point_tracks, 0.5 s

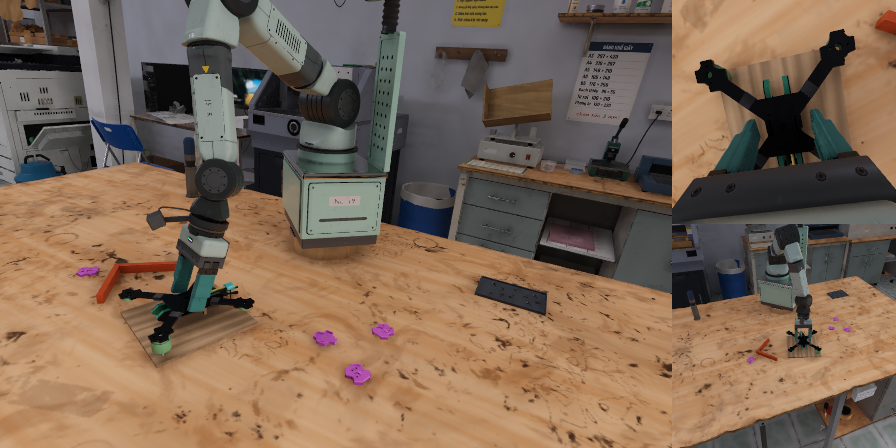R -273 132 724, -31 94 13, -67 -31 67, 66. Camera 1220, 7 -93 -37
0: (204.3, 233.3, 0.708)
1: (197.3, 304.9, 0.695)
2: (178.0, 284.6, 0.753)

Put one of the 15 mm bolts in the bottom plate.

0: (221.6, 217.9, 0.702)
1: (217.8, 289.9, 0.688)
2: (192.9, 272.0, 0.741)
